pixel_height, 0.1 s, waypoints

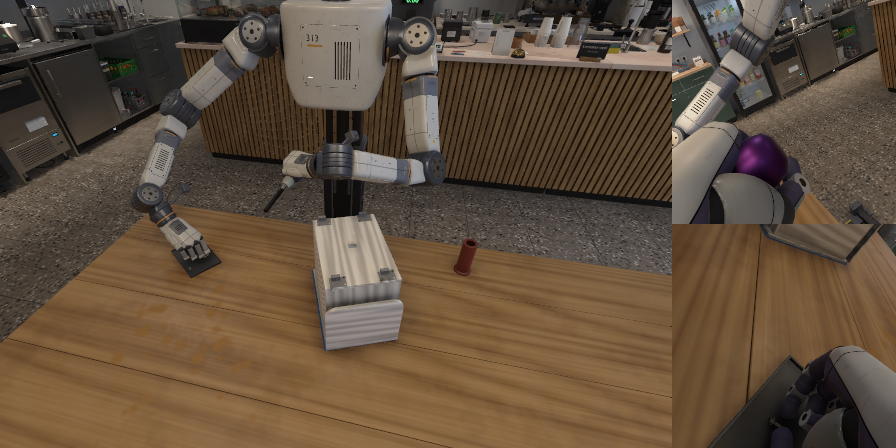R -419 709 745, 10 99 4, 83 -6 -55, 2, tips 17 35 106, 18 59 108, 7 44 74, -10 41 66, -21 39 59. L -101 476 812, -13 87 48, 83 36 -43, 0, tips 36 -65 102, 20 -35 72, 5 -34 71, -9 -32 64, -22 -31 61. Base. Camera 712, 0 62 79, 100 0 0

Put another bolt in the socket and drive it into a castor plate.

R200256000500500500499t500500501i500500500m500500500r500500500l500500500 L300177236501499500500t497494497i501492481m502489484r498489491l499489488 B500500500
